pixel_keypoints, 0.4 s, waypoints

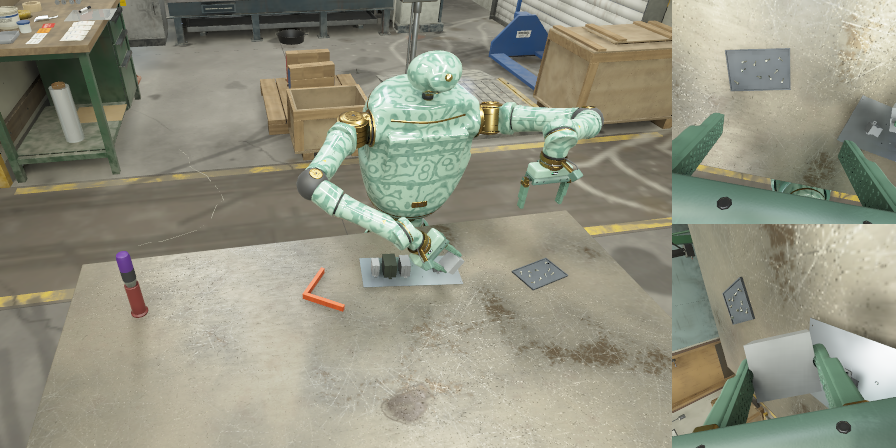R 342 111 1526, 76 40 51, -59 76 27, 53. L 587 -65 1464, -1 80 59, -98 12 -17, 110. Base. Camera 1090, 1 -80 -59

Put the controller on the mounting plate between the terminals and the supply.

R584519508609538521599562502 L712410500
